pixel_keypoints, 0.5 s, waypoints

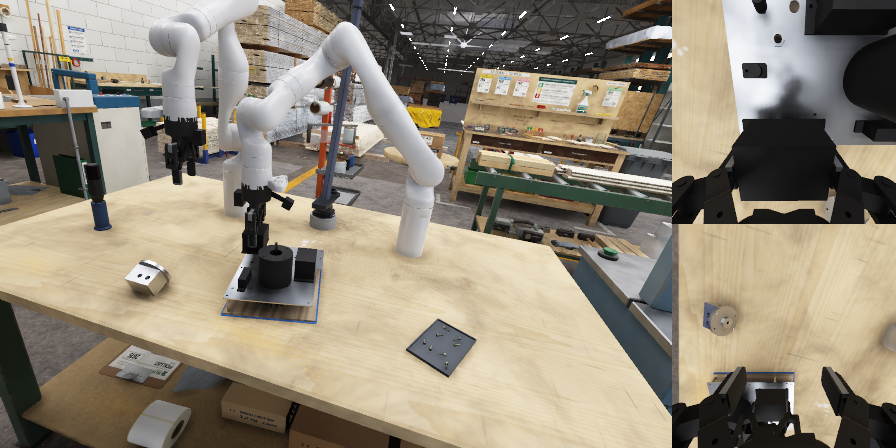R -392 -128 861, -11 91 39, 1 -39 92, 80. L -214 29 890, -11 91 39, -1 39 -92, 74. Camera 501, 10 -91 -39

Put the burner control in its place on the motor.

R346354500341433500357418500 L421461509417534513423514503
